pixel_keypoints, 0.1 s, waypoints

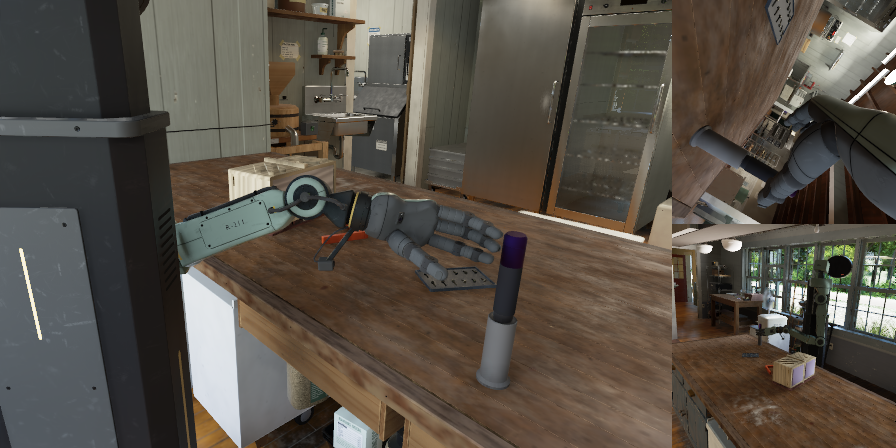R 194 56 678, 66 44 -61, 72 -15 68, 115, tips 20 -13 147, 27 125 149, 5 126 150, -16 127 146. Base. Camera 425, 2 -95 -32

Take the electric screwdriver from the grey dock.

R573529468610590451660563454t500500500i500499501m500500500
